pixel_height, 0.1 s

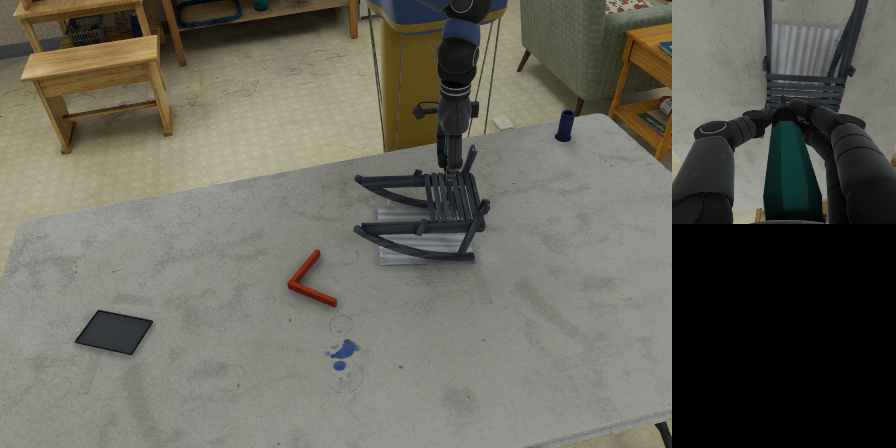R 200 773 1052, 1 100 3, 4 -3 100, 17, tips 0 -23 176, 15 15 177, -15 19 177. Base. Camera 1038, -5 66 75, 100 7 0

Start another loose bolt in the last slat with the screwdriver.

R440169266499500500485t500521491i500484493m500485495 B500500500
